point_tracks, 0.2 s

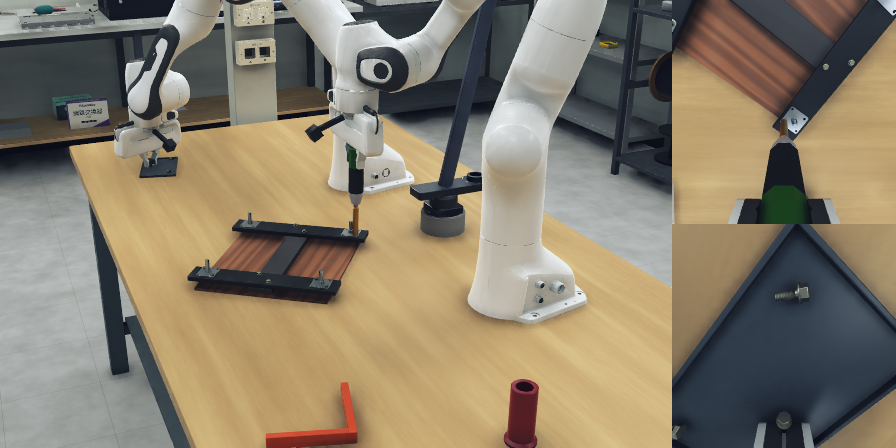R -510 -171 2419, 1 92 39, -67 30 -69, 3. L 40 -134 1836, -1 93 37, -38 -35 86, 30. Camera 789, -1 -92 -39
0: (145.2, 118.5, 2.373)
1: (152.7, 159.7, 2.427)
2: (146.0, 161.8, 2.411)
10: (355.7, 102.3, 1.791)
11: (349.7, 155.2, 1.858)
12: (359.2, 162.1, 1.815)

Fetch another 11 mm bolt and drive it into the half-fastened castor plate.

0: (145.2, 118.5, 2.373)
1: (152.4, 159.9, 2.426)
2: (146.4, 161.7, 2.412)
10: (356.4, 104.8, 1.793)
11: (352.9, 159.6, 1.846)
12: (356.8, 162.4, 1.829)
